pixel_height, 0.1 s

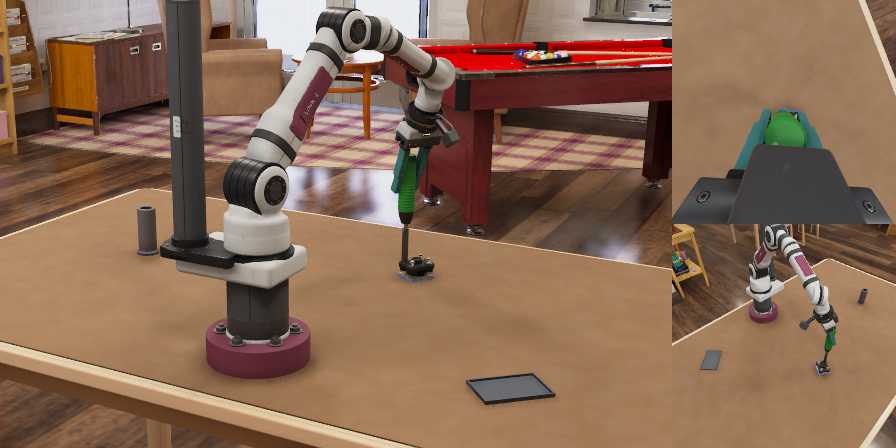R 141 514 2003, -19 94 29, 84 0 54, 33. Camera 701, 0 28 96, 100 -1 0

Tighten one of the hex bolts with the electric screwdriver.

R404188179500500500467
